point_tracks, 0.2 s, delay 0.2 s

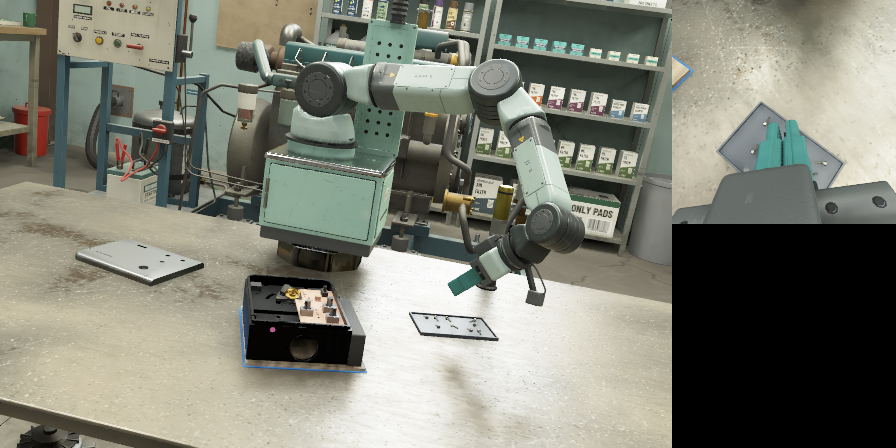R 228 115 1333, -62 48 62, 60 -21 77, 6. Camera 501, 14 -96 -26
0: (506.9, 255.6, 1.259)
1: (454.1, 286.7, 1.323)
2: (460.7, 282.9, 1.343)

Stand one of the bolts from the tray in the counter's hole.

0: (476.5, 217.2, 1.200)
1: (432.1, 259.7, 1.268)
2: (435.9, 254.3, 1.284)
